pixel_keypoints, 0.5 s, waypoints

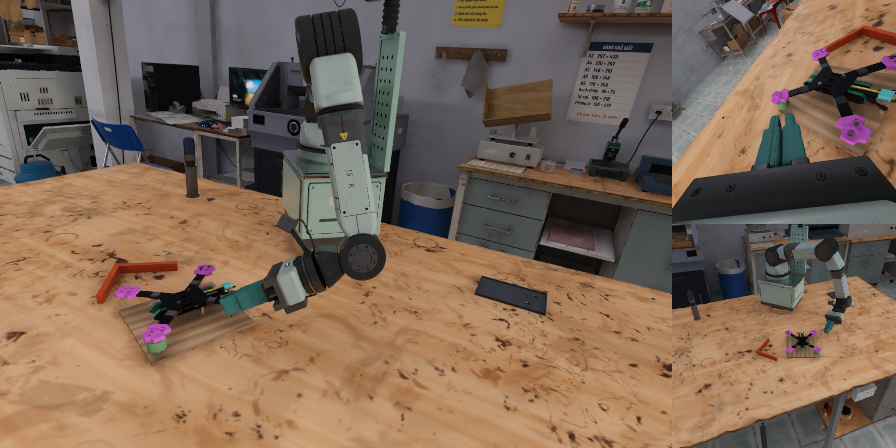R -168 127 628, -93 36 5, -1 -17 99, 6. Camera 1220, 7 -93 -37

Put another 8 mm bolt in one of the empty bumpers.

R402600441324650425327638416
